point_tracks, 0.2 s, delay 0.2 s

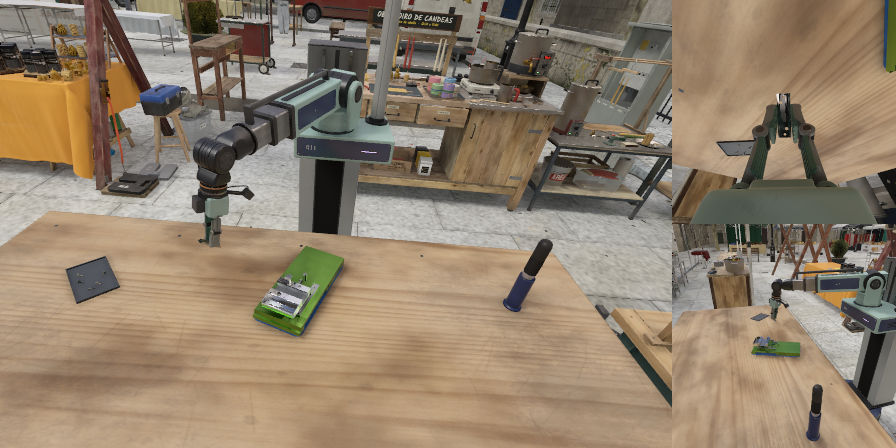R -325 38 888, -20 86 47, 64 48 -61, 17. Base. Camera 686, 8 -82 -57
0: (212.3, 196.6, 0.832)
1: (208.3, 234.1, 0.900)
2: (214.1, 241.2, 0.877)
base: (0.000, 0.000, 0.000)

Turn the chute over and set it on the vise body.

0: (234.8, 218.7, 0.760)
1: (244.6, 251.5, 0.850)
2: (250.4, 254.8, 0.841)
